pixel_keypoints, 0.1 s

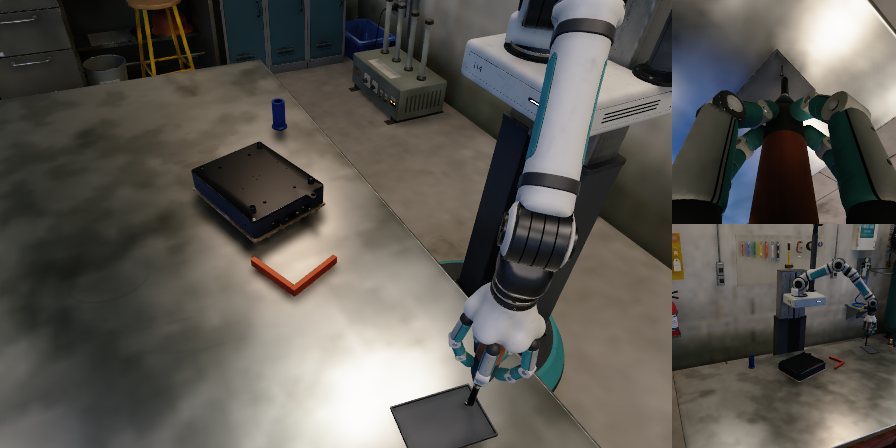R 223 203 735, -3 75 66, 16 65 -74, 30, tips 0 -22 146, 21 -7 145, 14 19 146, -14 20 146, -22 -7 146. Base. Camera 773, 2 -76 -65

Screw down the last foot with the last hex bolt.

R668625501643687493653717508t499521488i471509480m480475480r517472480l531514477 B500500500
